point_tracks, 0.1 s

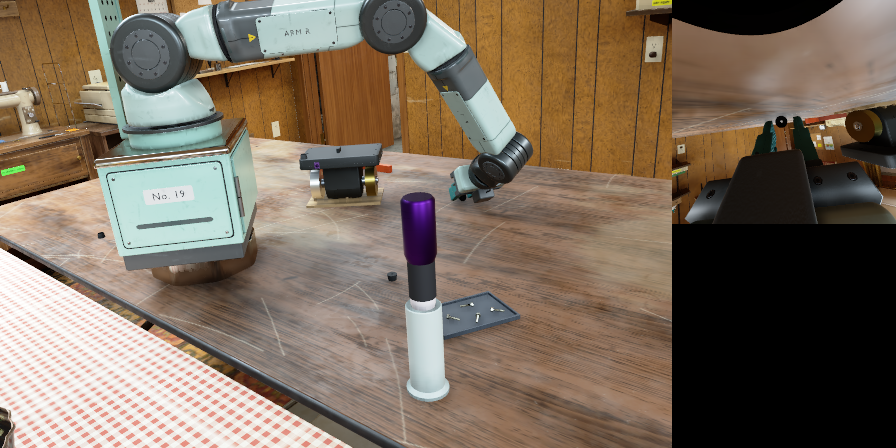R 271 -70 1219, -13 22 97, -97 17 -17, 27. Camera 408, -10 -93 -35
0: (482.2, 173.5, 1.103)
1: (471.2, 188.9, 1.223)
2: (450.8, 192.4, 1.215)

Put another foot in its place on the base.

0: (478.2, 162.1, 1.111)
1: (470.3, 187.4, 1.225)
2: (449.9, 190.9, 1.217)
